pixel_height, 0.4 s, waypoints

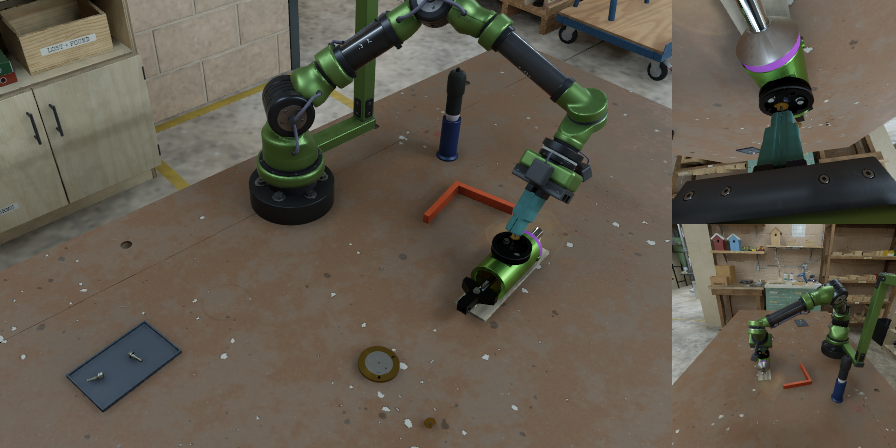R 305 757 869, -47 79 -40, 66 0 -75, 0. Camera 871, 0 65 76, 100 0 0

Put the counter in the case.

R515226113500500500500
